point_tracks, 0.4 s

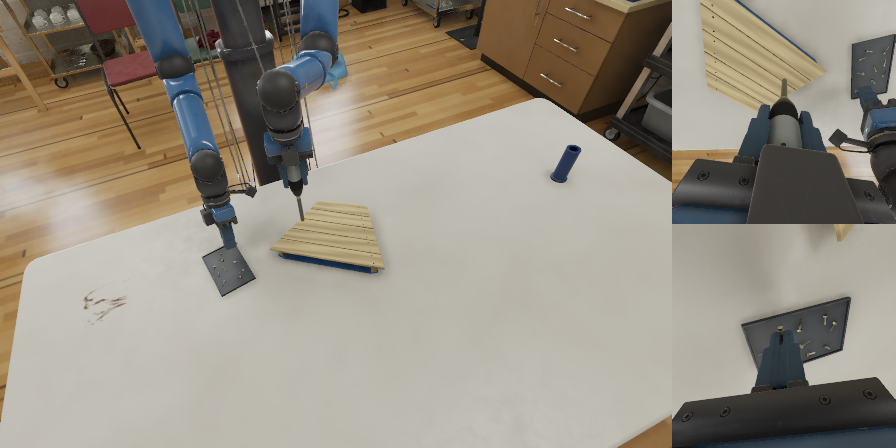R -285 51 1006, 9 85 52, 56 39 -74, 2. L -94 -103 860, 5 64 77, -98 16 -7, 33. Base. Camera 832, -6 -64 -76
0: (217.3, 202.8, 0.944)
1: (227.3, 240.4, 1.014)
2: (230.1, 243.9, 0.998)
10: (286.1, 135.4, 0.768)
11: (282.7, 180.0, 0.858)
12: (305.5, 176.5, 0.861)
base: (0.000, 0.000, 0.000)

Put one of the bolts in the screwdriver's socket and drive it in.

0: (220.8, 199.6, 0.957)
1: (228.2, 240.7, 1.011)
2: (233.6, 241.9, 1.001)
10: (286.0, 135.0, 0.767)
11: (289.7, 178.6, 0.858)
12: (298.4, 177.3, 0.860)
